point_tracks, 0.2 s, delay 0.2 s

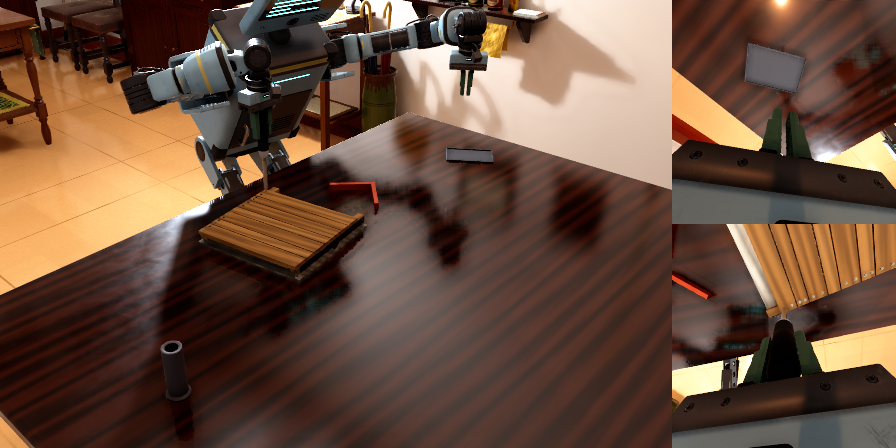R -197 -244 1827, 1 87 49, -68 37 -64, 29. L 402 -413 2131, 0 86 50, -99 -6 11, 8. Base. Camera 920, 0 -87 -50
0: (258.4, 87.7, 1.767)
1: (268.0, 128.7, 1.843)
2: (254.2, 133.9, 1.811)
10: (468.0, 51.9, 2.071)
11: (459.8, 89.9, 2.133)
12: (468.8, 90.3, 2.130)
base: (0.000, 0.000, 0.000)

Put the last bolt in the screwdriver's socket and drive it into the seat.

0: (258.5, 88.4, 1.769)
1: (264.0, 130.8, 1.834)
2: (258.4, 132.9, 1.821)
10: (468.0, 51.9, 2.071)
11: (459.7, 89.9, 2.133)
12: (469.0, 90.3, 2.130)
